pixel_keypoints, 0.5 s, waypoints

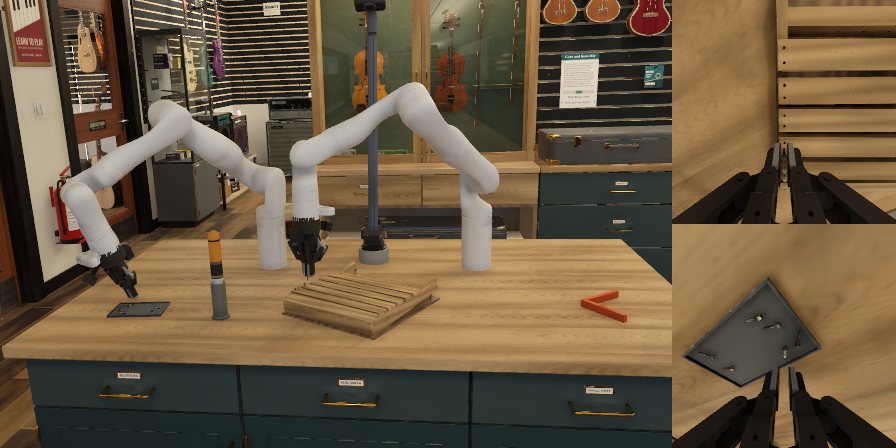R -578 184 1755, 27 83 49, -77 -12 63, 10. L -75 118 1714, 3 97 24, 78 12 -61, 6. Camera 633, -4 -97 -24

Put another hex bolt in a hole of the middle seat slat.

R275546499297599499291596499 L470500500474564501469562499
